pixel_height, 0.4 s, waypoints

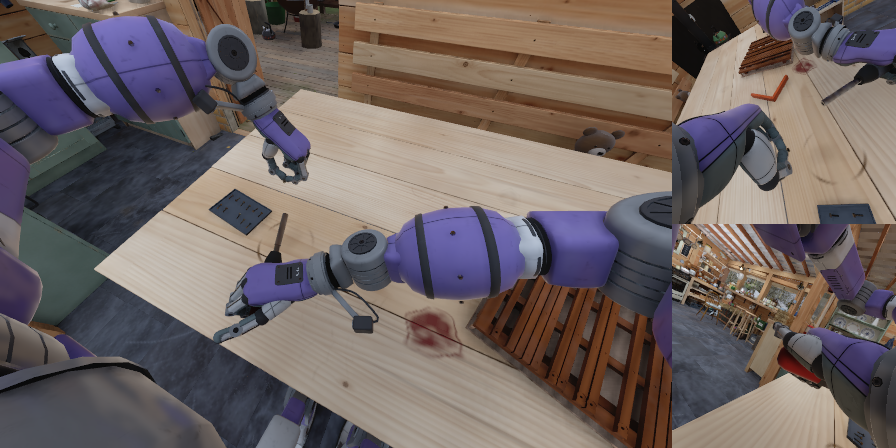R -144 396 92, -56 81 -19, -82 -57 -3, 0, tips 66 95 79, 22 49 86, 5 44 80, -12 41 73. L -108 344 354, -21 98 -6, -95 -19 26, 0, tips 18 -41 105, 19 -54 107, 6 -45 62, -10 -43 55. Base. Head 25 55. Camera 490, 0 82 57, 100 0 0

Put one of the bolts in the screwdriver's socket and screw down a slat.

R250313094499501501500t497501500i500498494m500501494r500500495 L295177160503484504500t500497497i501504498m500500500r500501500 B500500500
